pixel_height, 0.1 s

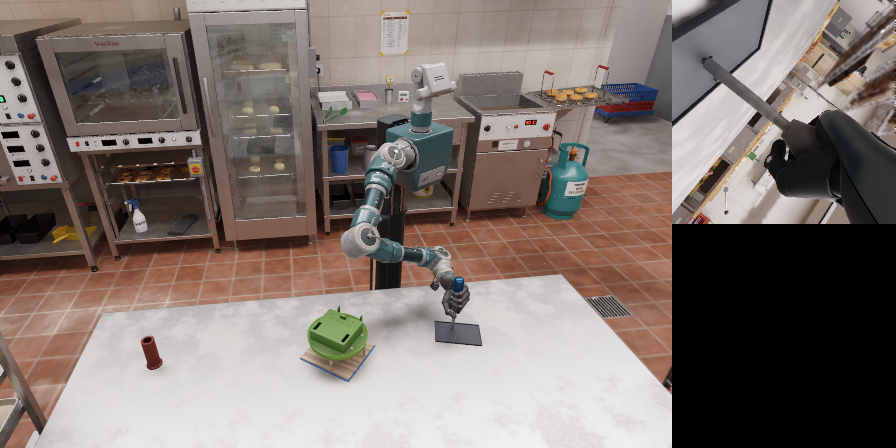R 333 944 1075, -47 12 -88, 88 16 -45, 0, tips 35 63 103, 20 36 69, 5 34 69, -9 31 65, -22 29 63. Base. Camera 1069, -1 50 87, 100 2 0

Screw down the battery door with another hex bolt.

R455312124500481500500t499502499i501509486m499512491r499513489l501510485 B500500500
